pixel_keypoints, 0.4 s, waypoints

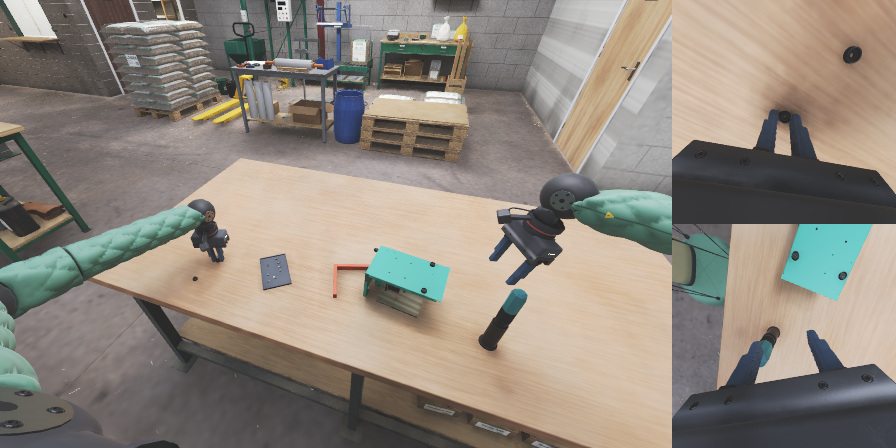R 399 105 663, -23 76 61, -11 -64 76, 62. L -436 125 1029, 0 78 63, -100 1 -1, 18. Base. Camera 755, 0 -78 -63

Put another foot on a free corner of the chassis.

R713529437700610443676566450 L372513502379550502386550502 B500500500
